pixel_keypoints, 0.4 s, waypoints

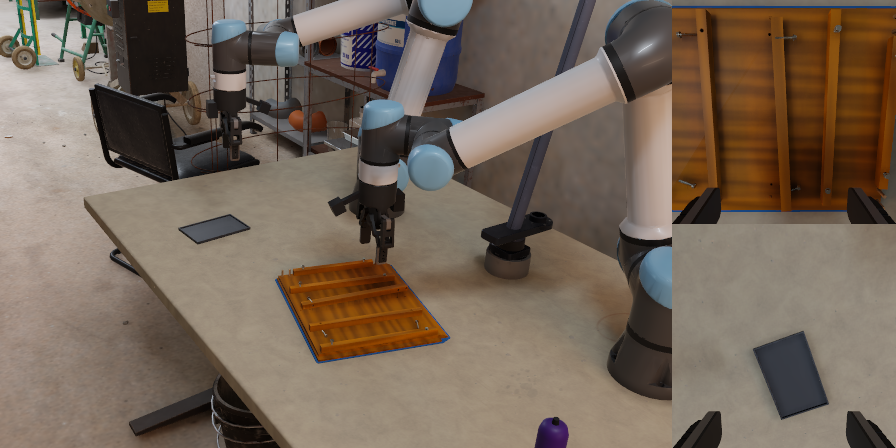R -251 -179 1733, -4 91 42, 32 41 -85, 84. L 75 47 1462, -4 90 43, -31 -42 85, 85. Camera 1547, 4 -90 -43

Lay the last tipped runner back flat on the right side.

R394314500 L540456502529524494542550510
